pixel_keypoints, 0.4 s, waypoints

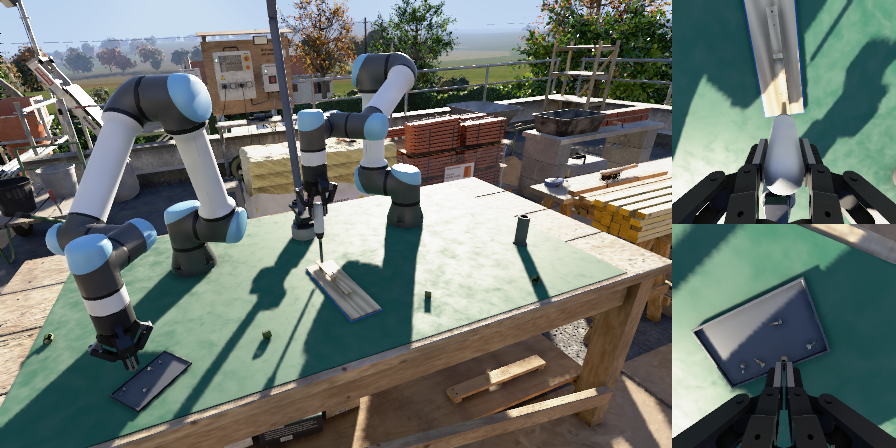R -458 301 837, 5 90 43, -78 31 -55, 2. L -56 -45 1169, 6 91 41, -94 19 -29, 32. Camera 676, -5 -90 -43

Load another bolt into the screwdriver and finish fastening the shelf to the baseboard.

R282633506302694504295700508 L478423501474480502487477500
